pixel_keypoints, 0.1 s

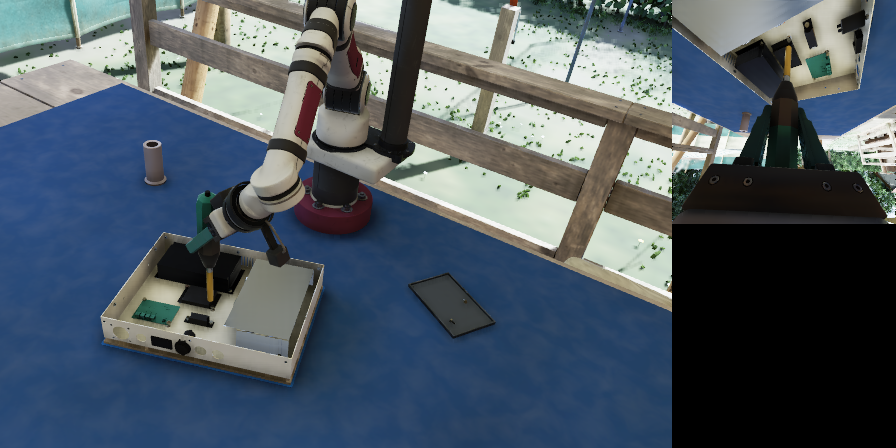R -211 27 976, -56 32 77, -67 38 -64, 34. Camera 768, 9 -81 -58

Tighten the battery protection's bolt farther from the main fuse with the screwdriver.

R388471502365503493354510516
